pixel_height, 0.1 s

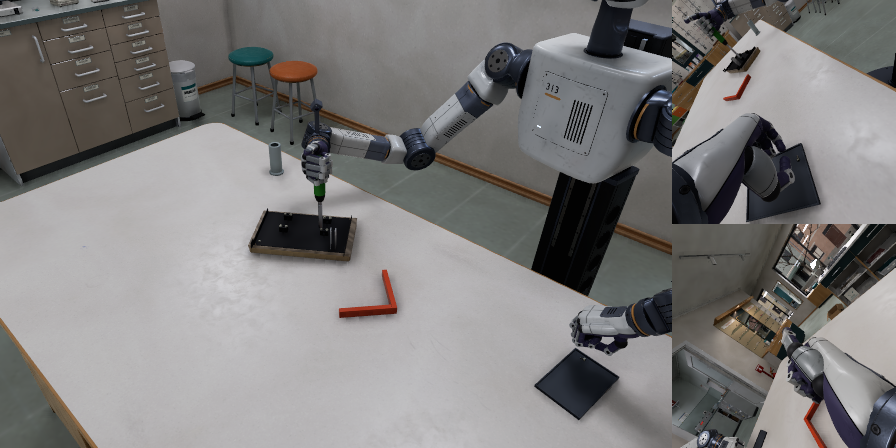R 1 597 1047, 67 -6 -74, -74 -4 -67, 0, tips 54 100 78, 22 35 61, 6 28 62, -11 29 67, -28 40 74. L 512 809 689, 0 100 0, 73 0 -68, 1, tips 18 -35 106, 18 -58 108, 7 -43 74, -10 -40 66, -21 -39 60. Base. Camera 856, 0 59 81, 100 0 0

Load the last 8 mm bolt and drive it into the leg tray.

R336160275501500501500t500500500i499501499m500503496r500501496l500501498 L590346047500500500499t500500499i500500500m500500500r500500500l500500500 B500500500
